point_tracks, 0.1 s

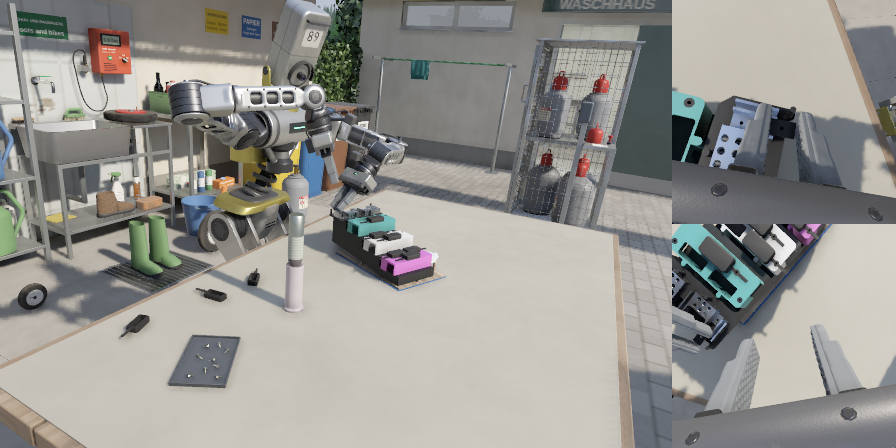R -6 -124 1198, 27 91 31, 0 32 -95, 45. L 6 -55 1365, -61 77 -19, -61 -30 74, 22. Base. Camera 526, 7 -94 -32
0: (319.8, 131.1, 1.161)
1: (332.9, 173.0, 1.229)
2: (332.8, 178.5, 1.168)
10: (361.0, 174.4, 1.388)
11: (332.7, 202.6, 1.380)
12: (341.2, 206.4, 1.349)
base: (0.000, 0.000, 0.000)

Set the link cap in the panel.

0: (319.8, 131.2, 1.161)
1: (332.9, 173.0, 1.229)
2: (332.8, 178.6, 1.167)
10: (362.3, 174.8, 1.384)
11: (335.6, 203.8, 1.371)
12: (339.5, 205.6, 1.356)
